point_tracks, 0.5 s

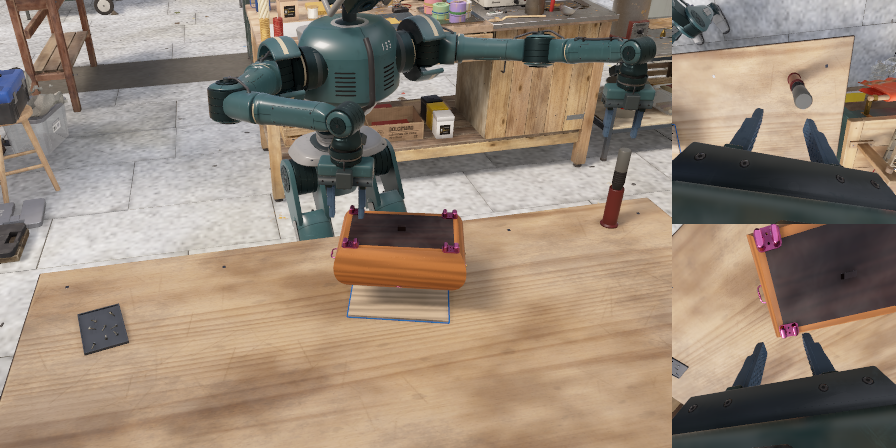R 23 -27 1417, 2 85 53, 99 5 -12, 50. L 719 -233 1691, 1 85 52, 99 6 -11, 56. Base. Camera 994, -3 -85 -53
0: (345.1, 159.5, 1.354)
1: (329.4, 209.5, 1.421)
2: (362.3, 211.2, 1.413)
10: (629.2, 85.7, 1.628)
11: (634.6, 131.8, 1.686)
12: (603.2, 130.6, 1.695)
base: (0.000, 0.000, 0.000)

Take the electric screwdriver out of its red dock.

0: (345.4, 159.0, 1.352)
1: (329.6, 209.1, 1.420)
2: (362.5, 210.7, 1.411)
10: (637.4, 90.8, 1.649)
11: (642.5, 135.8, 1.708)
12: (612.3, 135.0, 1.717)
